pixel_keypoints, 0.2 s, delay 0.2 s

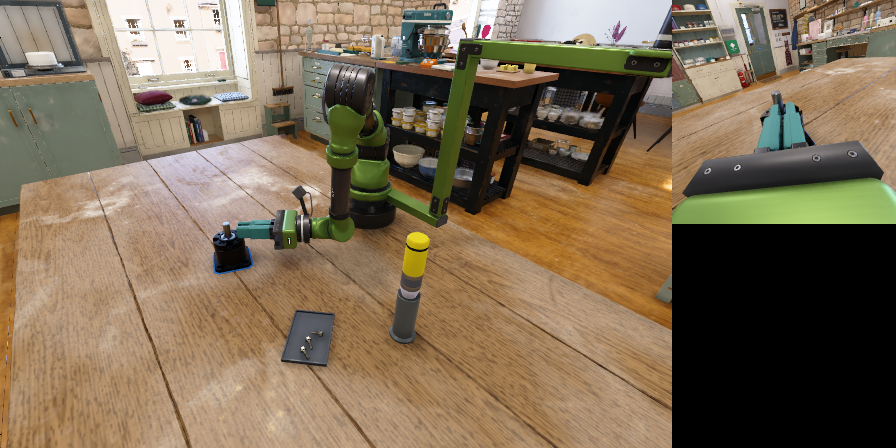R -212 13 764, -100 2 -5, -5 -53 85, 8. Camera 494, 1 -85 -52

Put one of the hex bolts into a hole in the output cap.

R459507502407512507408505498
